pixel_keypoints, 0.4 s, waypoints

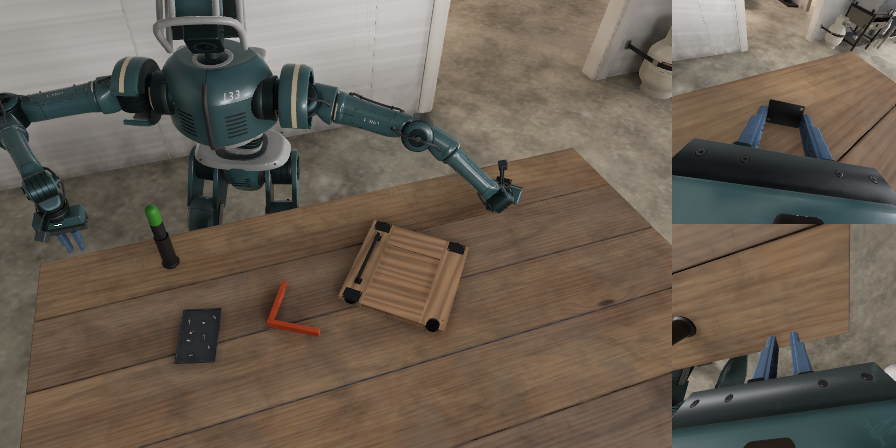R -671 57 1288, 0 68 73, -96 21 -19, 18. L 523 -123 1569, 34 -26 90, 92 30 -26, 45. Base. Camera 1847, 0 -68 -73

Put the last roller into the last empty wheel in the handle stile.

R222484500 L662442434672443443653436442 B500500500
